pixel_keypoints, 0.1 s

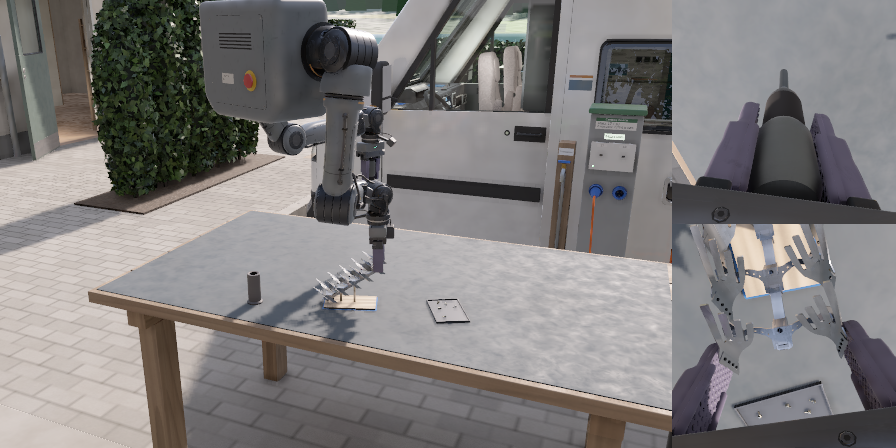R 127 113 1850, 4 95 31, 11 -31 94, 83. L 121 -169 2214, 1 95 31, -75 21 -63, 37. Base. Camera 820, -1 -95 -31

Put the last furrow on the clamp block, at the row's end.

R542499501541565504542548499 L533376500531427505535426495 B500500500
